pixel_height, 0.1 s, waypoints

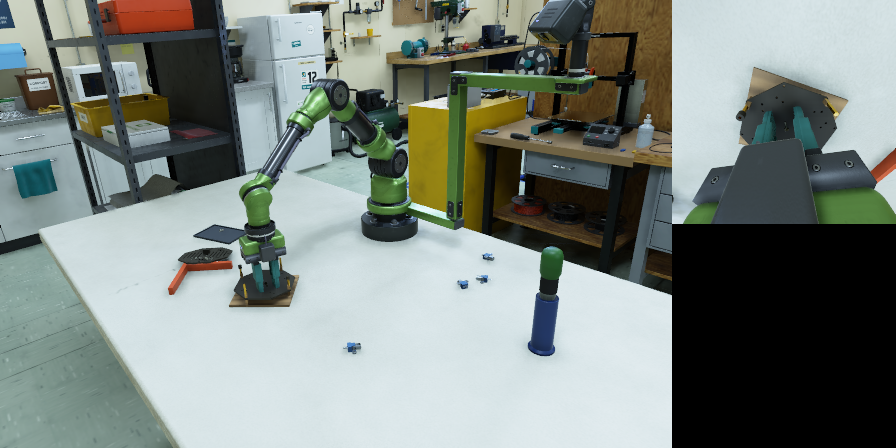R -196 555 996, 0 100 0, -91 0 -42, 28. Camera 590, -2 38 92, 100 6 0

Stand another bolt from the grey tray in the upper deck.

R263277035500502500500
